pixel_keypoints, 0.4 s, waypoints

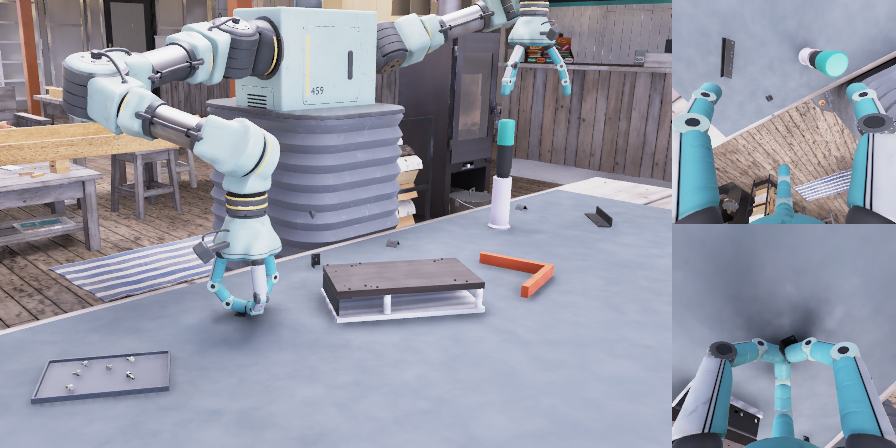R -127 129 985, -1 96 26, -44 -24 86, 0, tips 0 -8 131, 8 5 132, -6 2 132. L 417 -297 1459, -1 96 27, -74 17 -65, 142, tips 0 82 147, 71 -41 147, -71 -41 147. Base. Camera 389, 1 -96 -26

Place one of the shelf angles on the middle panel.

R431428474435552477431548473t500504497i490495493m508497494 L693211500667298500708294500
